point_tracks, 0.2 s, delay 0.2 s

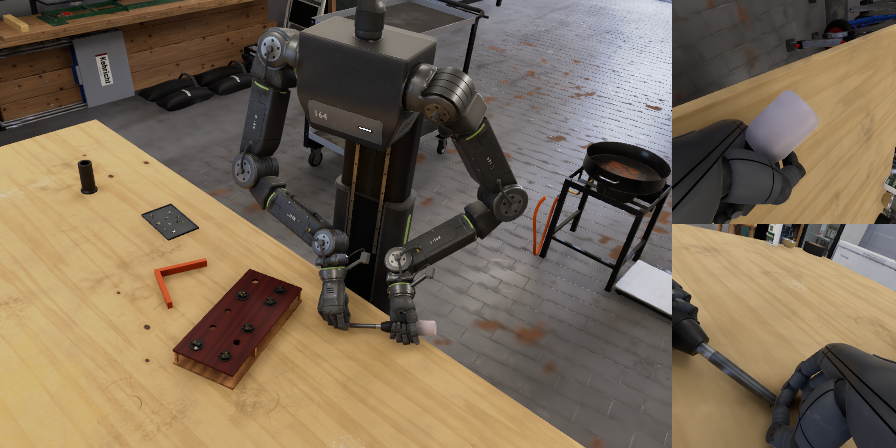R 24 243 1462, 29 83 47, -25 54 -80, 0, tips 15 32 90, 17 43 92, 5 38 55, -8 35 49, -18 34 44. L 156 258 1364, -20 45 -87, -28 -88 -38, 0, tips 30 -53 87, 17 -30 59, 5 -29 59, -7 -25 56, -18 -24 54. Base. Camera 1787, 8 -82 -57
0: (330.4, 285.8, 1.406)
1: (346.3, 323.0, 1.470)
2: (344.3, 328.7, 1.454)
3: (0.015, 0.032, 0.090)
4: (0.017, 0.043, 0.092)
5: (0.005, 0.038, 0.055)
6: (-0.008, 0.035, 0.049)
7: (-0.018, 0.034, 0.044)
10: (411.1, 309.4, 1.469)
11: (404.9, 336.6, 1.360)
12: (407.1, 344.0, 1.368)
13: (0.030, -0.053, 0.087)
14: (0.017, -0.030, 0.059)
15: (0.005, -0.029, 0.059)
16: (-0.007, -0.025, 0.056)
17: (-0.018, -0.024, 0.054)
base: (0.000, 0.000, 0.000)

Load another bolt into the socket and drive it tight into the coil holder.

0: (330.4, 286.7, 1.407)
1: (346.3, 323.7, 1.472)
2: (344.3, 329.4, 1.456)
3: (0.015, 0.036, 0.089)
4: (0.017, 0.040, 0.090)
6: (-0.008, 0.036, 0.048)
10: (408.3, 308.8, 1.471)
11: (402.1, 336.0, 1.362)
12: (404.3, 343.3, 1.370)
13: (0.029, -0.056, 0.085)
14: (0.018, -0.039, 0.046)
15: (0.004, -0.037, 0.048)
16: (-0.009, -0.035, 0.044)
17: (-0.018, -0.033, 0.038)
